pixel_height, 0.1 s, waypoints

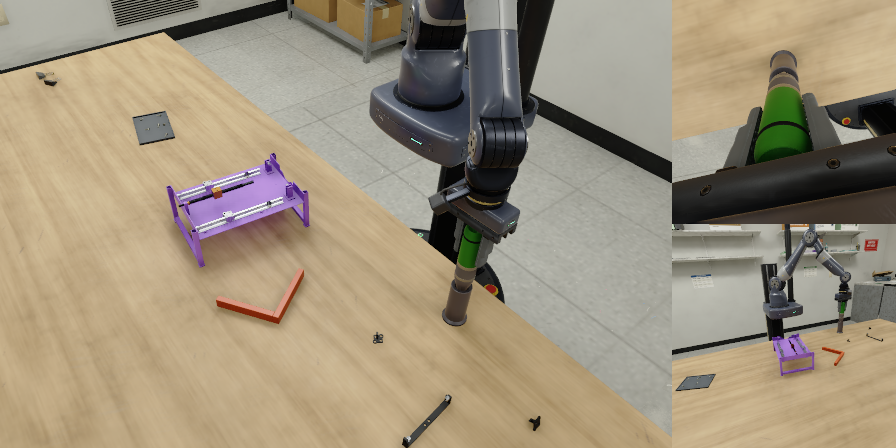R 236 663 663, 0 100 1, -63 -1 77, 37. Base. Camera 842, 1 67 74, 100 -1 0

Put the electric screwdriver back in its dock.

R470251177500500500463 B500500500
